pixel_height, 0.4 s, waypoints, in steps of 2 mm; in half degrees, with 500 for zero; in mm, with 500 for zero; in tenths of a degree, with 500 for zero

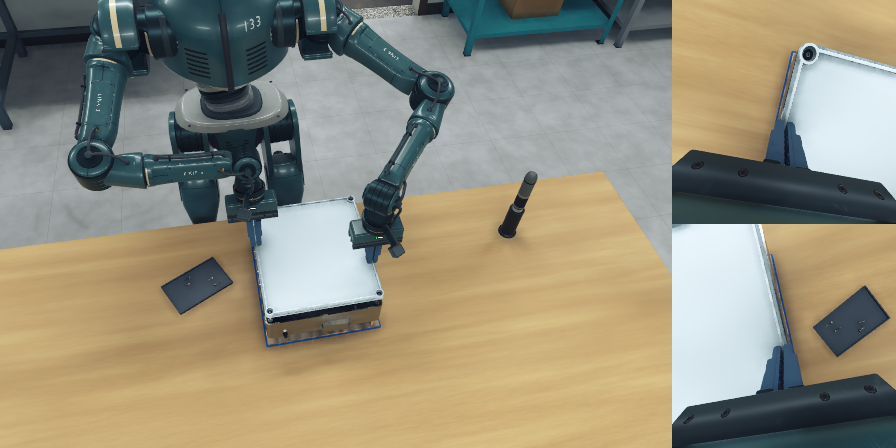R -141 1074 788, 5 97 -25, -98 0 -20, 3. L 129 1076 750, 0 100 0, -98 0 -21, 3. Base. Camera 1978, 3 79 62, 100 -4 0

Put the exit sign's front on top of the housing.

R255243444500501500497 L370260443500500500497 B500500500
